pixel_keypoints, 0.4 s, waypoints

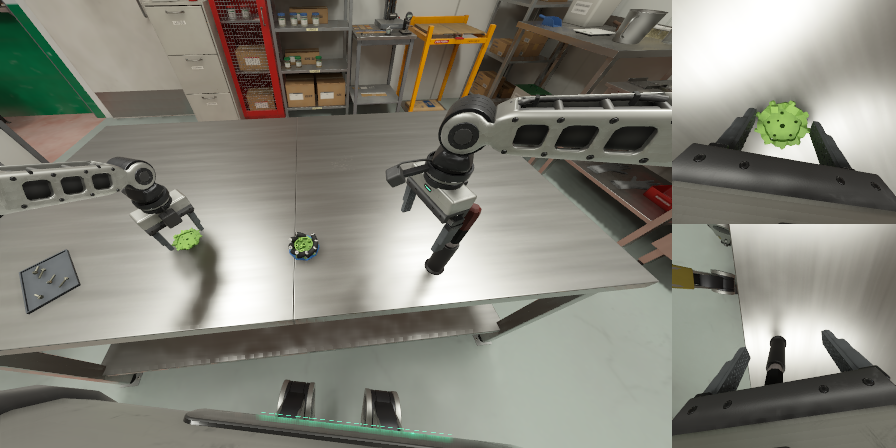R 175 2 460, 0 64 77, -35 -72 60, 100. L -416 32 615, 0 64 77, 62 -60 51, 75. Base. Head 5 50. Camera 515, 0 -64 -77

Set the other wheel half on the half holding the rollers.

R605430500602534500568471500 L317463475360496476329527481 B500500500
